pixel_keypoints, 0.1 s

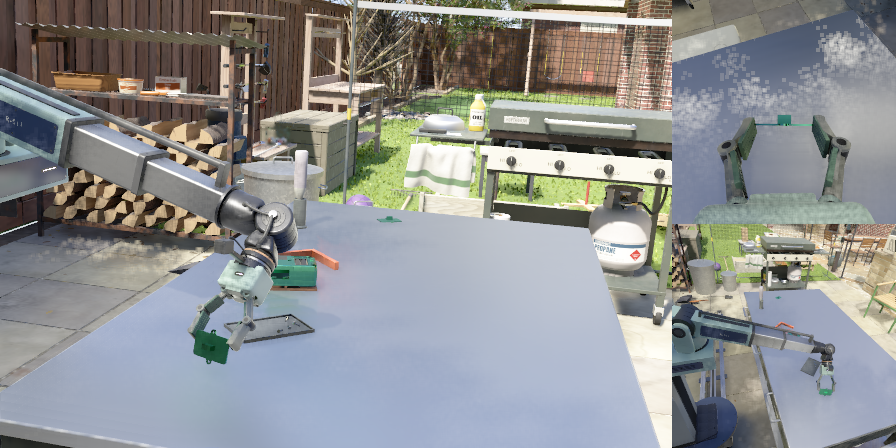R -199 185 1319, -41 78 -46, -85 -15 50, 71. Base. Camera 555, 5 -97 -23

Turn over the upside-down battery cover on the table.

R415589508399681502359663500
